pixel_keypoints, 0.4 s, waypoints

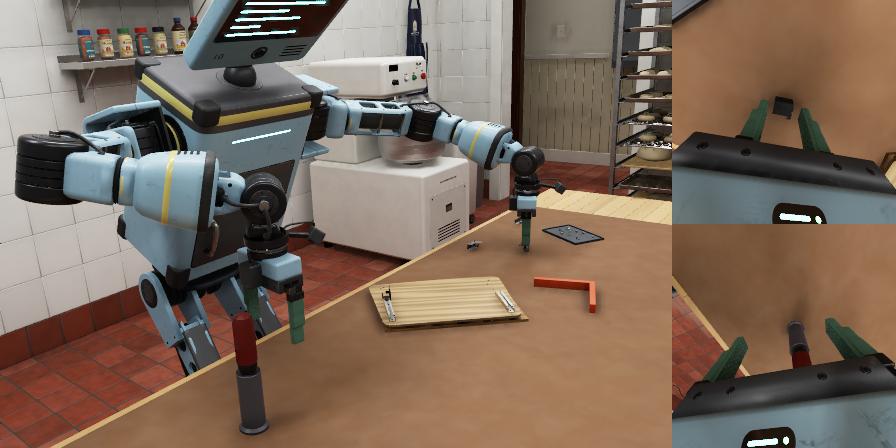R -99 160 1024, 6 95 29, 65 18 -73, 110. L 511 36 1710, 6 96 29, -29 29 -91, 43. Base. Camera 1352, -6 -96 -29

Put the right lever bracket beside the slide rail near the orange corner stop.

R431542500 L689467504687537504688525504 B500500500
